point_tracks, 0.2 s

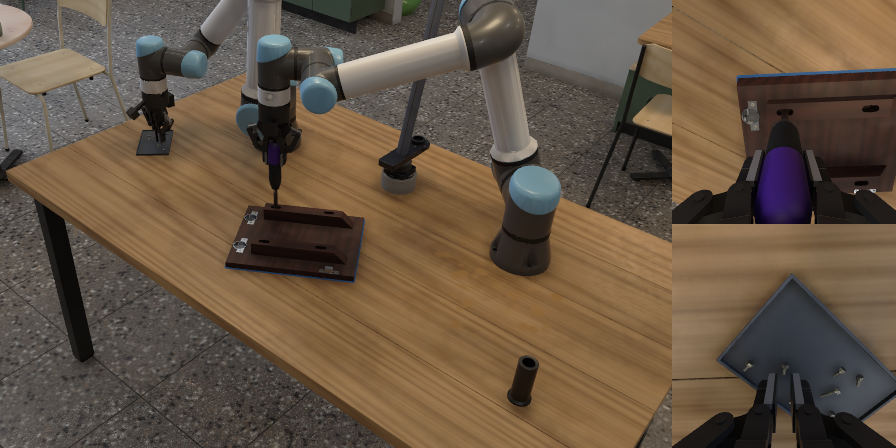R -529 -269 2153, -4 81 59, -74 -42 52, 11. L -151 -168 1765, -4 81 58, 98 13 -12, 31. Camera 1866, 4 -81 -59
0: (154.5, 96.9, 2.082)
1: (161.9, 135.1, 2.145)
2: (155.7, 131.4, 2.161)
10: (273.2, 110.5, 1.696)
11: (283.8, 156.0, 1.762)
12: (263.6, 153.5, 1.768)

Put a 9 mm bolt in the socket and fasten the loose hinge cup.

0: (154.9, 97.5, 2.085)
1: (162.2, 135.8, 2.147)
2: (156.1, 131.8, 2.165)
10: (273.4, 112.4, 1.699)
11: (281.9, 157.5, 1.766)
12: (265.6, 155.4, 1.770)
